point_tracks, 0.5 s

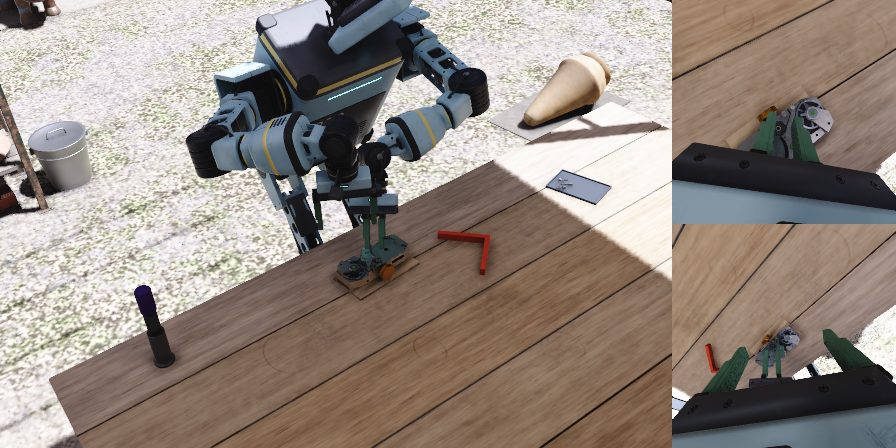R 24 -8 1659, 8 78 62, -99 11 -1, 104. L 92 48 1853, 2 100 10, -98 0 21, 22. Base. Camera 1288, -8 -78 -62
0: (341.9, 173.2, 1.585)
1: (374.7, 216.0, 1.660)
2: (317.3, 222.2, 1.659)
10: (372.6, 192.8, 1.841)
11: (364.8, 242.9, 1.857)
12: (382.2, 243.0, 1.848)
base: (0.000, 0.000, 0.000)

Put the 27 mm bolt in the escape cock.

0: (341.9, 173.3, 1.585)
1: (374.7, 216.1, 1.660)
2: (317.3, 222.3, 1.659)
10: (372.3, 189.9, 1.838)
11: (364.4, 240.1, 1.854)
12: (381.9, 240.1, 1.845)
base: (0.000, 0.001, 0.000)
